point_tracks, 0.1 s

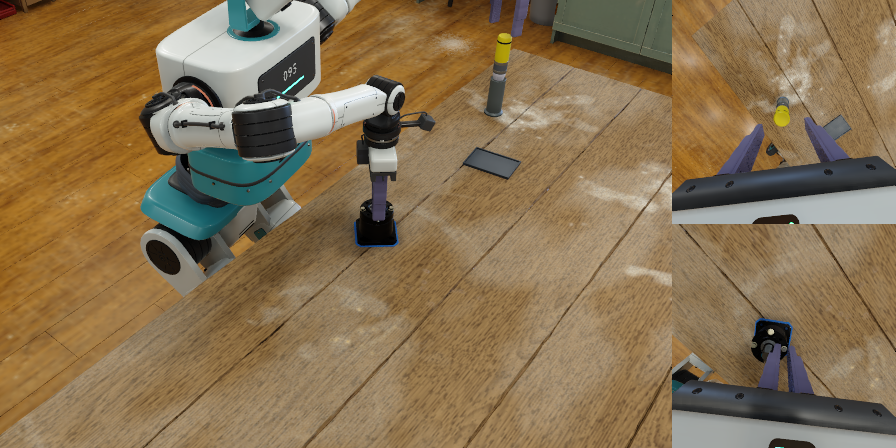R 84 -27 1432, 0 77 64, 4 64 -77, 13. L 402 -475 1710, 1 76 65, 44 58 -69, 76. Base. Camera 982, 0 -77 -64
0: (379.4, 159.7, 1.356)
1: (376.6, 204.4, 1.445)
2: (378.0, 214.8, 1.420)
10: (512.1, -27.0, 1.633)
11: (516.9, 30.8, 1.677)
12: (492.6, 15.3, 1.743)
base: (0.000, 0.000, 0.000)

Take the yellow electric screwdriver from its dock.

0: (379.4, 159.7, 1.356)
1: (376.6, 204.4, 1.445)
2: (377.9, 214.7, 1.420)
10: (512.4, -24.6, 1.639)
11: (514.8, 31.5, 1.689)
12: (495.1, 18.8, 1.743)
